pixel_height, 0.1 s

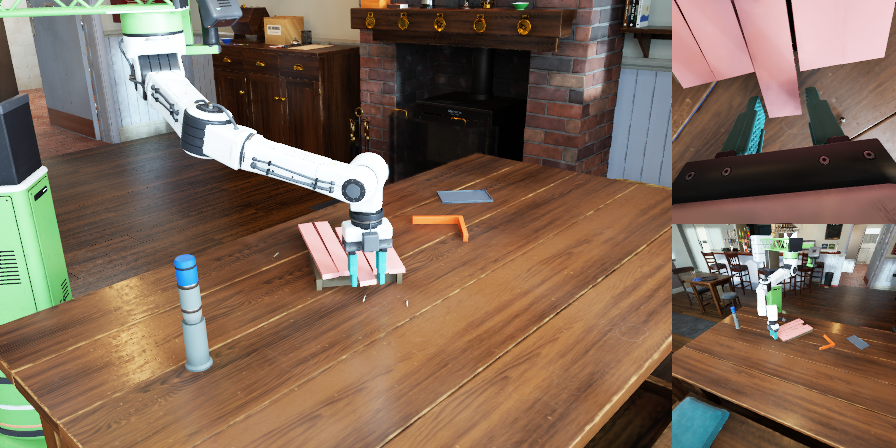R 46 586 1192, 0 100 1, 99 0 16, 47. Base. Camera 625, -1 36 93, 100 3 0

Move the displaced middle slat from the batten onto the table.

R366277039500500500460 B500500500
